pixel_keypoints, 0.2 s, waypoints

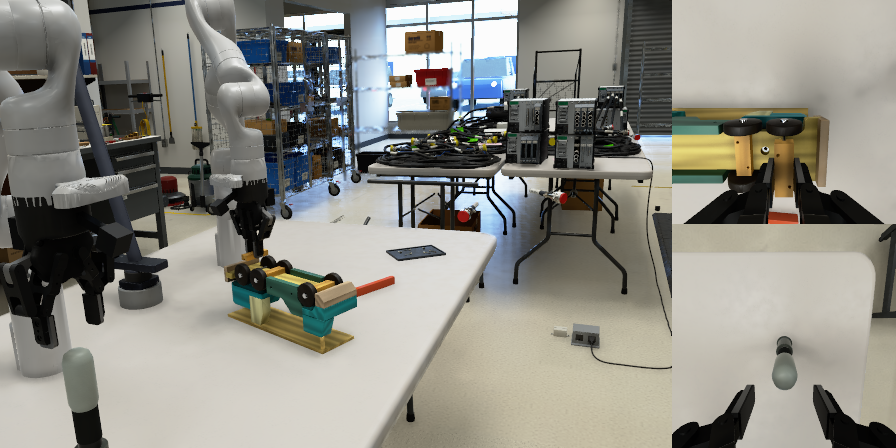R -301 107 682, 4 97 24, -39 24 -89, 60. L -177 46 1300, 4 97 23, -72 -13 68, 18. Camera 509, -4 -97 -24

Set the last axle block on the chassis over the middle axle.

R220486500 L414454501414533496420535506
